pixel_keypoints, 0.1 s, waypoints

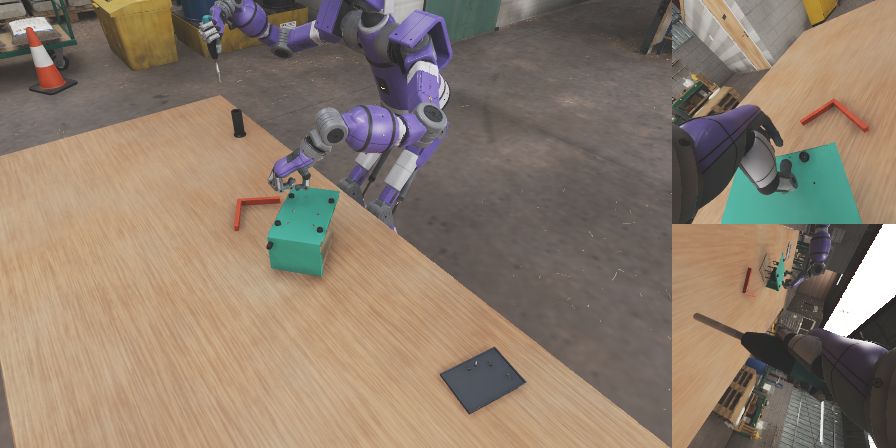R -469 -616 1481, -79 59 -17, 55 54 -64, 0, tips 64 96 79, 21 35 81, 5 31 73, -11 24 54. L -121 -84 1170, -2 77 64, 99 -6 10, 13, tips 18 -27 106, 17 -67 108, 6 -43 74, -10 -40 66. Base. Camera 845, 0 -76 -65

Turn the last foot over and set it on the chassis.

R390197500360224500362226500t500499501i501500494m500501494r500504498 L451393499459451500449452500t500500500i500500500m500500500r499500500 B500501500
